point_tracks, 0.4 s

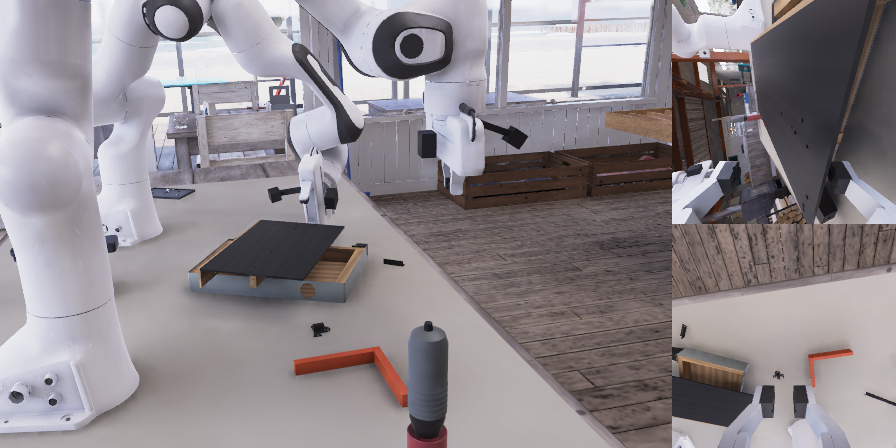R 179 -62 945, 4 95 31, 7 31 -95, 16. L -63 -20 1341, -20 62 -76, 9 78 62, 76. Camera 486, -4 -95 -31
0: (453.9, 103.1, 0.907)
1: (449.3, 179.6, 0.962)
2: (455.2, 185.5, 0.928)
10: (318.4, 182.1, 1.432)
11: (308.5, 230.9, 1.371)
12: (303.4, 195.7, 1.311)

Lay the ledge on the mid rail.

0: (462.0, 91.4, 0.820)
1: (453.4, 176.3, 0.876)
2: (466.0, 183.2, 0.837)
10: (318.4, 182.0, 1.432)
11: (308.5, 230.9, 1.371)
12: (303.4, 195.7, 1.311)
